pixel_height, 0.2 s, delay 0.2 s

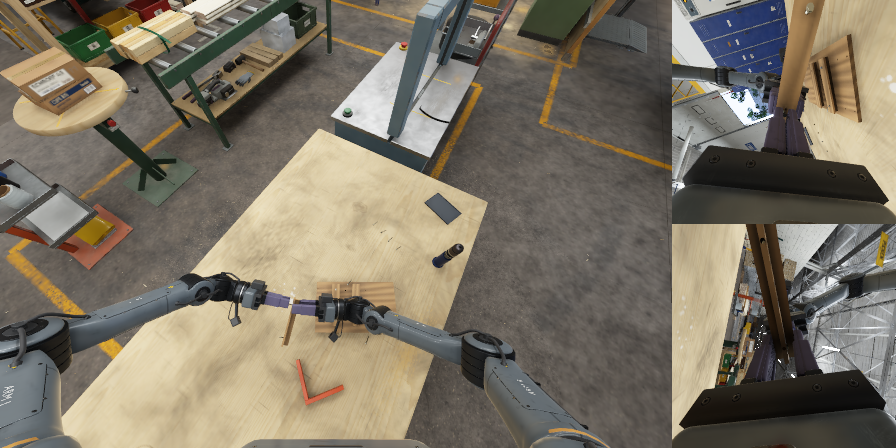R -129 767 77, -99 -16 5, 12 -87 -48, 28. L -162 755 89, 96 21 -18, -10 87 47, 6. Base. Head 0 64. Camera 930, 0 90 44, 100 0 0

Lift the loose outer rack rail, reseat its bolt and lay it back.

R296305163500500500472 L284301175500500501494 B500500500 E501500
